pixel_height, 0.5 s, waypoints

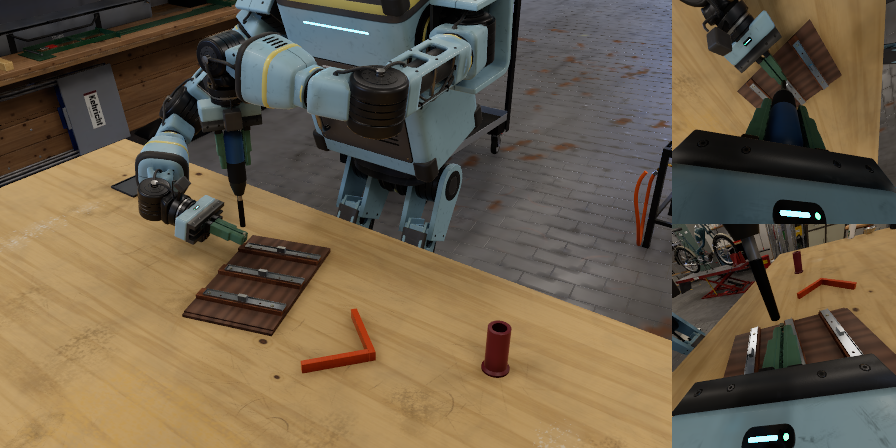R -218 741 1249, 89 24 -39, -41 0 -91, 2. L -211 570 1252, 0 100 0, 96 0 28, 35. Base. Camera 836, -2 50 87, 100 3 0

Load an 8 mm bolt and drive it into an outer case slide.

R238229108500500500498 L234158267500500500465
